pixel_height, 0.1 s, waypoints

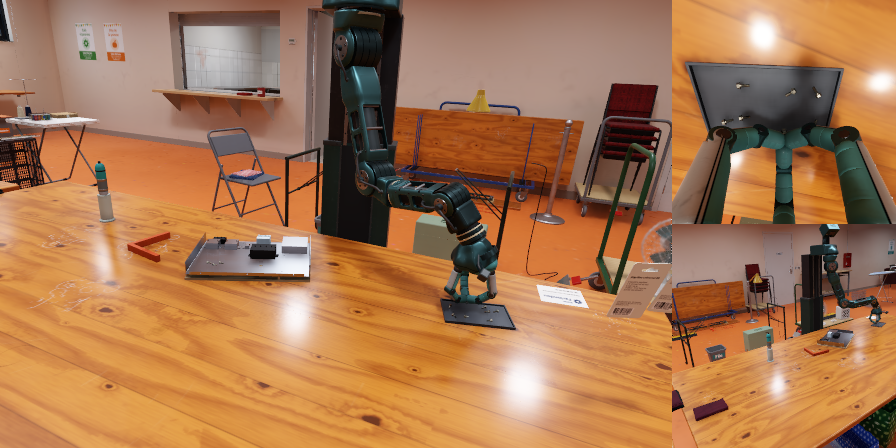R 322 478 849, 0 100 6, -82 -3 58, 0, tips 0 -8 137, 8 4 137, -7 4 136. Base. Camera 494, 2 34 94, 100 -5 0

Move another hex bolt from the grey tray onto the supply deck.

R467287052502500500500t500503498i495497496m504498498 B500500500
